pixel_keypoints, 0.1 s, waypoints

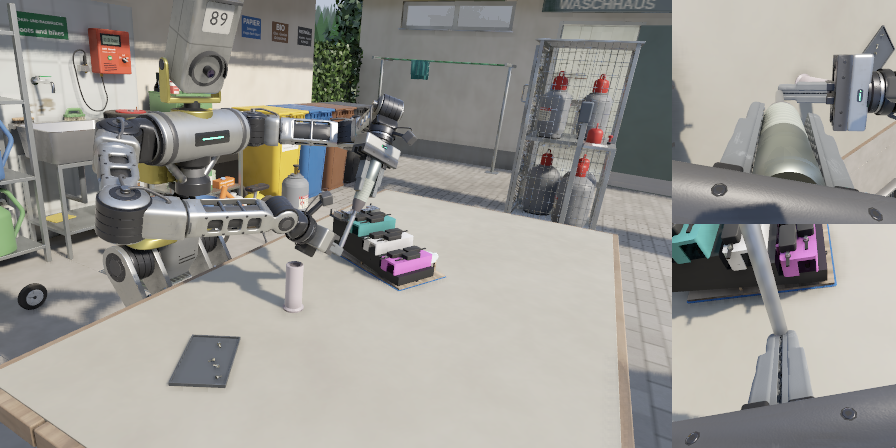R 0 61 1082, 55 38 74, 70 28 -66, 1. L 71 -82 1086, -28 95 -15, -76 -31 -57, 34. Base. Camera 526, 7 -94 -32

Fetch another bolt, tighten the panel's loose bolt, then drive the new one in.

R469509500494534504504540496 L542377499521442502534451497 B500500500
